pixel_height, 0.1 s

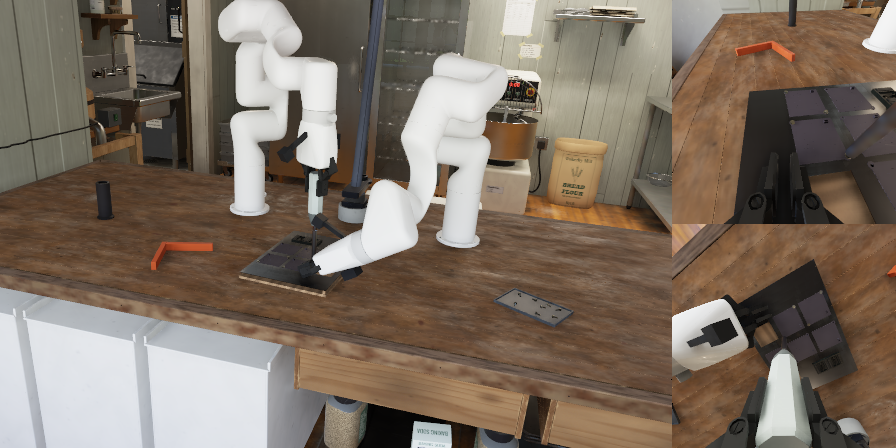R -27 380 1296, 1 100 -1, -66 1 75, 34. L -31 562 1213, -74 54 39, 47 0 88, 12. Camera 604, 2 35 94, 100 -5 0

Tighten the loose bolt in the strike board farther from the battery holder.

R316183223500500500466 L309268038500500499501
